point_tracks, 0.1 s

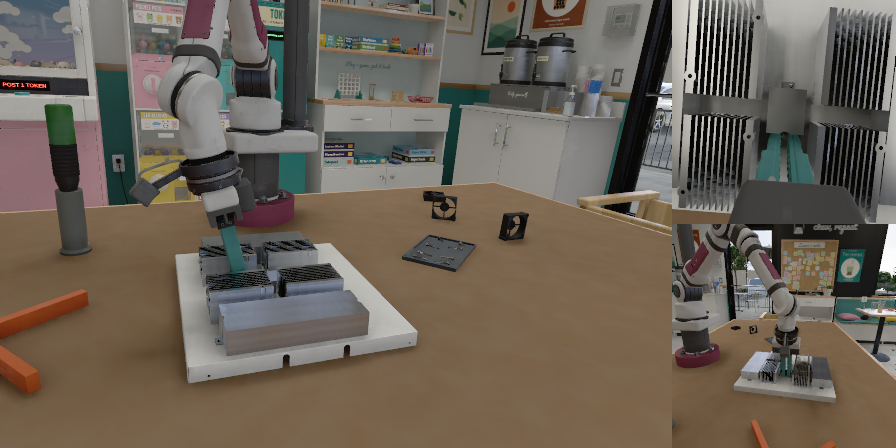R -125 78 616, 16 91 38, 34 31 -89, 6. Camera 298, 5 -95 -30
0: (217.8, 197.1, 0.571)
1: (239.2, 277.3, 0.628)
2: (242.4, 285.5, 0.605)

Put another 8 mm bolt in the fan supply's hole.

0: (217.8, 197.1, 0.571)
1: (238.3, 275.1, 0.634)
2: (243.4, 288.0, 0.598)
